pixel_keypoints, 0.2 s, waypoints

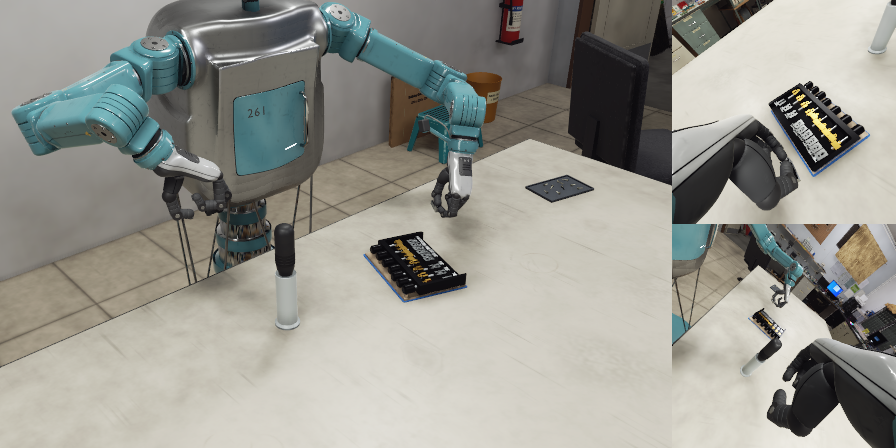R -219 -7 1170, 0 88 48, 93 -18 33, 7, tips 18 31 107, 18 63 108, 6 44 74. L 223 -30 1581, -37 67 64, -31 -74 60, 0, tips 18 -38 106, 19 -56 107, 6 -45 63. Base. Camera 823, 0 -88 -48

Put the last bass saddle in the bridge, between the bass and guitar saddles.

R357389500357494501372491499t500500500i500500501m500500500 L630424498598482490604491491t500495498i501505497m500500500 B500500500
